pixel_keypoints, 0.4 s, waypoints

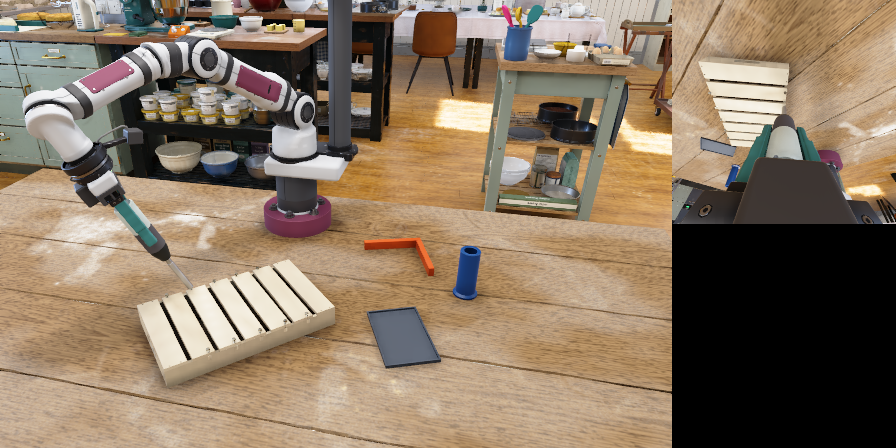R -329 15 894, 35 71 62, -51 -41 76, 35. Camera 1376, 0 -88 -47

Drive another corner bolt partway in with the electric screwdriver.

R266421494309507507307500478
